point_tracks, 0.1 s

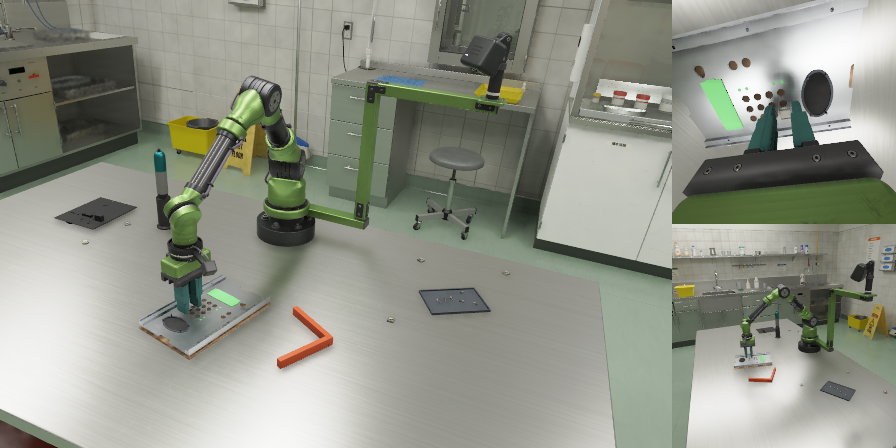R -318 172 1110, -7 89 45, -56 33 -75, 23. Camera 703, 7 -89 -44
0: (185.0, 254.5, 1.056)
1: (196.0, 298.0, 1.126)
2: (180.5, 307.0, 1.093)

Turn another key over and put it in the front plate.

0: (184.7, 250.8, 1.052)
1: (197.0, 293.9, 1.125)
2: (178.9, 304.3, 1.087)
